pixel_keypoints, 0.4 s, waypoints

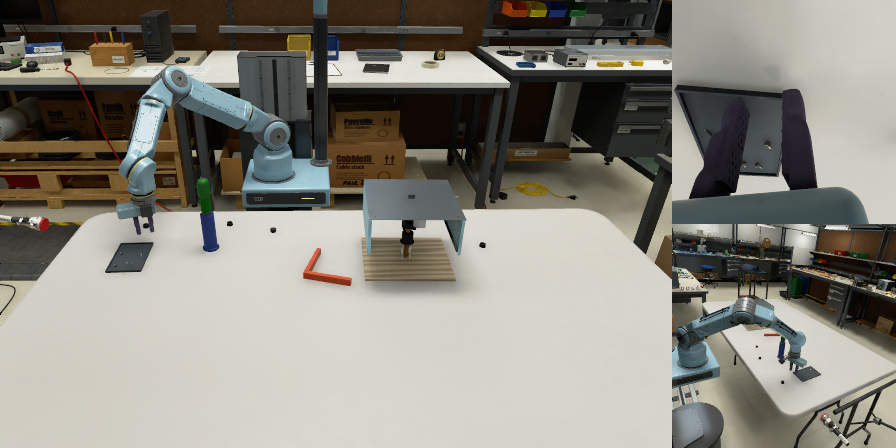R -559 12 1537, -1 87 49, 92 -19 35, 25. Base. Camera 811, 1 -87 -49

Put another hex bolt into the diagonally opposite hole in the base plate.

R299470454
